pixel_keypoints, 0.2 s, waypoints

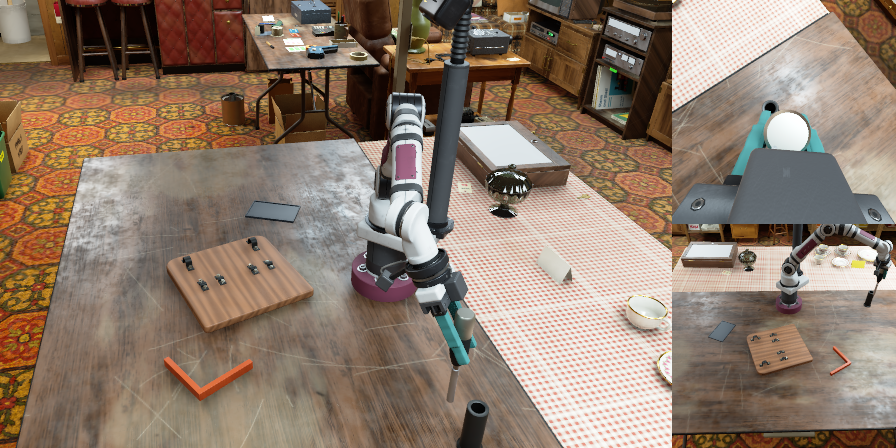R 211 203 980, 42 86 27, -44 46 -77, 32. Camera 932, 3 -85 -52

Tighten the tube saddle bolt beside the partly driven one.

R568590506597679489592690514
